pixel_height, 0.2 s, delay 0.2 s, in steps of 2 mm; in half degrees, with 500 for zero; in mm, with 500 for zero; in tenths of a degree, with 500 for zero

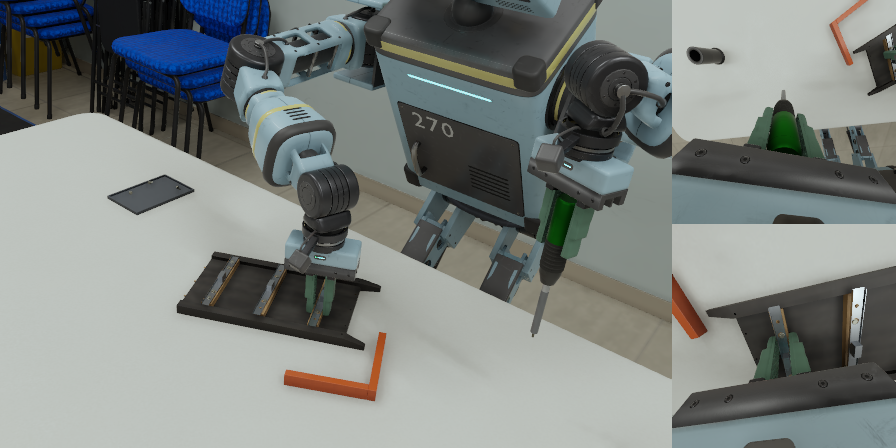R 26 676 908, 0 100 1, -98 0 20, 15. L 312 430 744, -1 100 -1, -52 0 85, 31. Base. Camera 1461, 4 50 87, 100 -8 0

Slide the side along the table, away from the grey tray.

R319307392499499500485 L557238516500500500469 B500500500
